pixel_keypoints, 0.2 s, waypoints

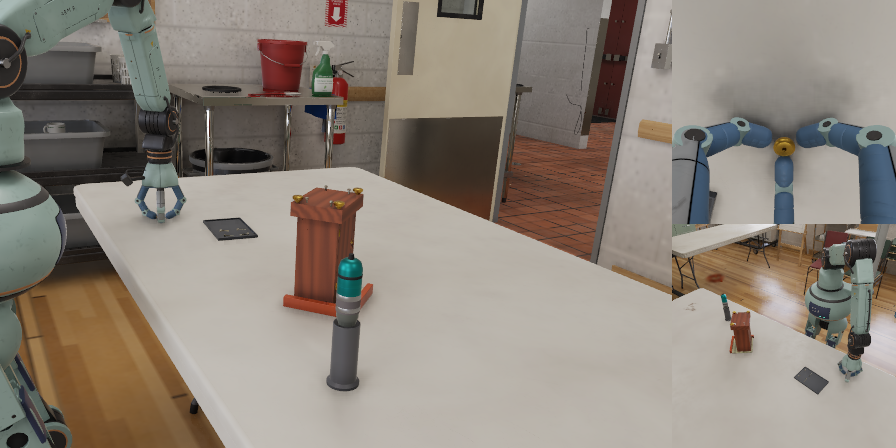R -440 -10 1624, -5 95 29, -25 -30 92, 26, tips 0 -21 133, 18 11 132, -18 11 133. Base. Camera 494, 6 -95 -29

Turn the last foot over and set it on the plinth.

R324423499326496502326489497t500505500i496498500m504497500 B500500500
